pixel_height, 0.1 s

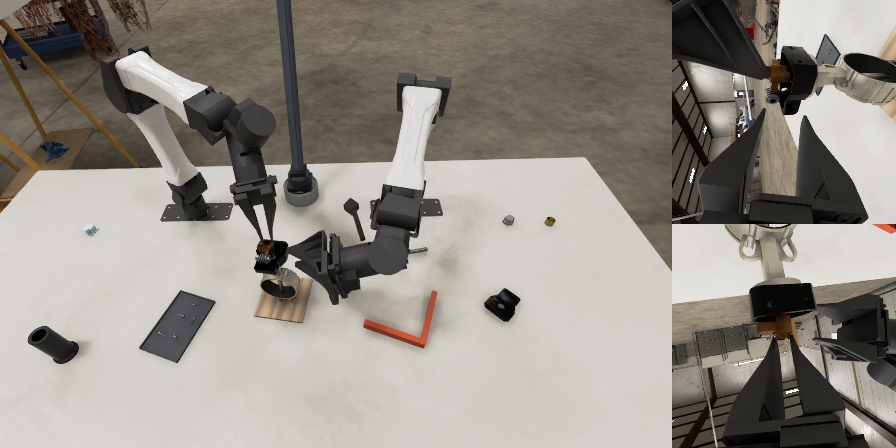R -149 506 418, 24 52 -82, 96 0 28, 14. L -91 523 386, -97 25 -5, 25 96 -11, 37. Camera 717, -3 75 66, 100 3 0

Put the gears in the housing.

R266238208500500501497 L296255193500500500500
